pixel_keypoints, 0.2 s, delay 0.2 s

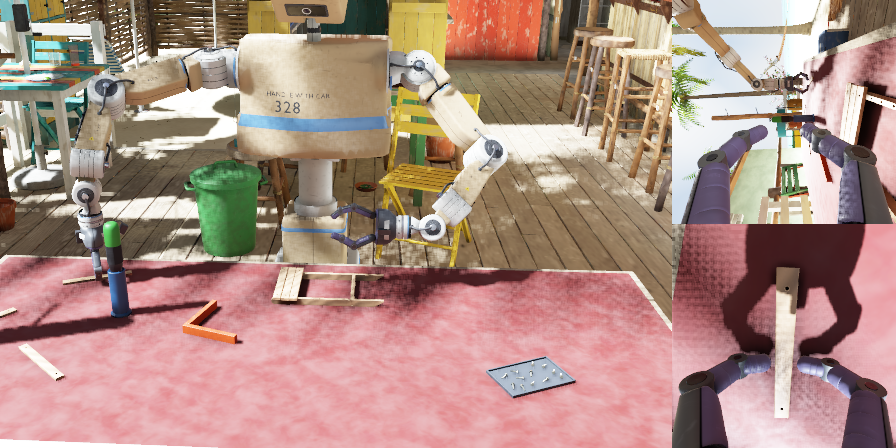R -614 136 1859, -1 93 38, 36 35 -86, 25, tips 0 -21 130, 0 20 130. L 2 4 1792, -100 -2 5, 0 93 37, 35, tips 0 26 146, 0 -26 147. Base. Camera 828, 0 -93 -37

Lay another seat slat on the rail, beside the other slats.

R258518502263577500264586504i500500500 L548503500500518501500484499t500500500i500500500 B500500500
